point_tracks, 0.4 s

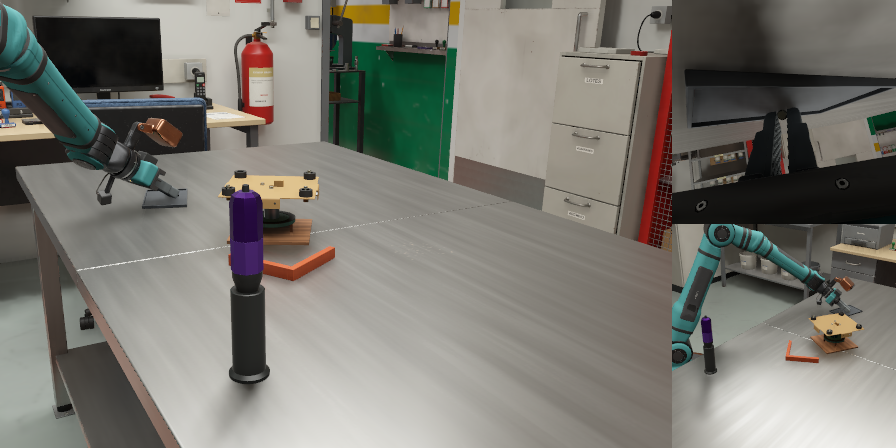R -378 -74 1515, 53 39 76, -75 -21 63, 8. Base. Camera 398, 2 -96 -29
0: (129.8, 167.0, 1.424)
1: (173.4, 191.7, 1.506)
2: (166.1, 189.5, 1.524)
base: (0.000, 0.000, 0.000)

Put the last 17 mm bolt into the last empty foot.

0: (132.3, 147.7, 1.413)
1: (172.9, 177.2, 1.496)
2: (167.6, 175.7, 1.509)
